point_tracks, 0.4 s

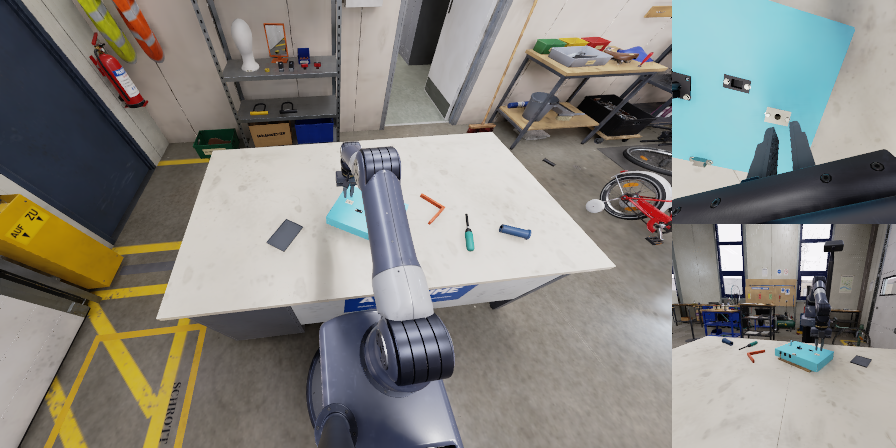R 55 -132 1002, 0 59 80, -100 8 -6, 16. Base. Head -6 54. Camera 843, 0 -59 -81
0: (348.6, 172.6, 0.906)
1: (351.3, 193.1, 1.003)
2: (343.2, 193.7, 1.001)
base: (0.000, 0.000, 0.000)
head: (-0.103, 0.941)

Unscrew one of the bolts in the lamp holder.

0: (347.2, 176.2, 0.918)
1: (350.0, 196.2, 1.016)
2: (342.1, 196.7, 1.014)
